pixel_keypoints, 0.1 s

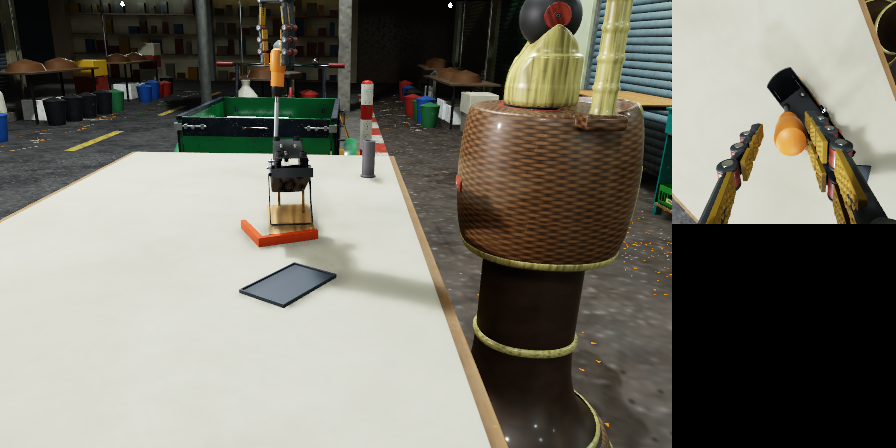R -139 -389 1277, -1 95 32, 88 16 -45, 51. Base. Camera 400, 1 -95 -31

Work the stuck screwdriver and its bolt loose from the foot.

R438165500428248499451249501 B500500500
